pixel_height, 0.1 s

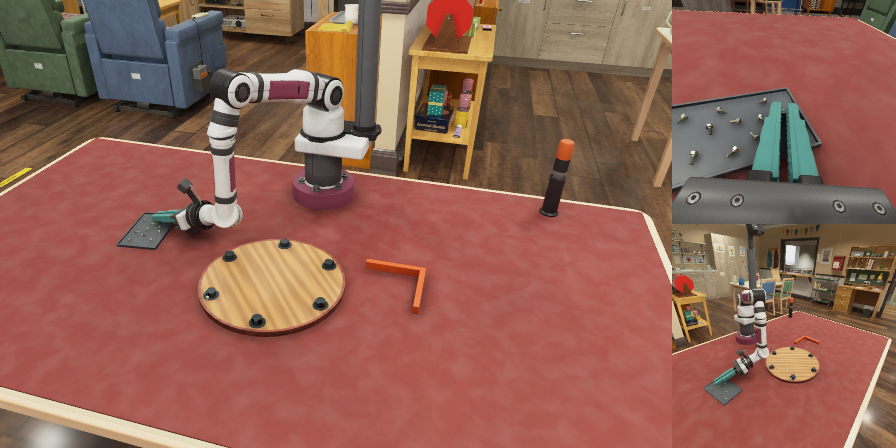R -437 709 1131, -81 33 48, 51 0 86, 6. Camera 724, 1 54 84, 100 -1 0

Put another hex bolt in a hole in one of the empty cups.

R158215015500500500494
